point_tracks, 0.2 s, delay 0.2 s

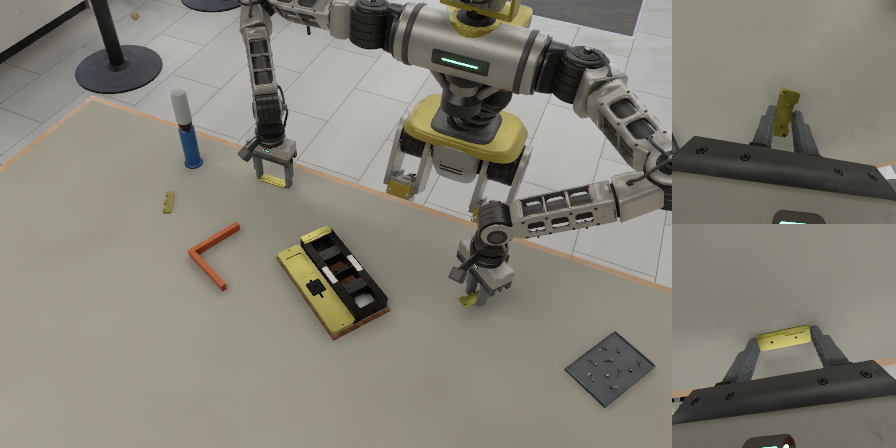R -153 -115 1502, -1 68 73, -91 -31 28, 71. L 283 142 1220, 1 68 73, -46 -65 61, 24. Base. Camera 1799, 0 -68 -74
0: (269.8, 139.0, 1.414)
1: (289.5, 182.2, 1.489)
2: (257.4, 171.6, 1.514)
10: (485.8, 255.2, 1.132)
11: (468.9, 285.7, 1.233)
12: (482.0, 301.2, 1.207)
base: (0.000, 0.000, 0.000)

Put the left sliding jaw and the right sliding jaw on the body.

0: (269.7, 137.3, 1.410)
1: (287.4, 180.0, 1.487)
2: (259.2, 170.7, 1.509)
10: (485.8, 255.2, 1.132)
11: (472.4, 289.8, 1.226)
12: (478.4, 297.0, 1.214)
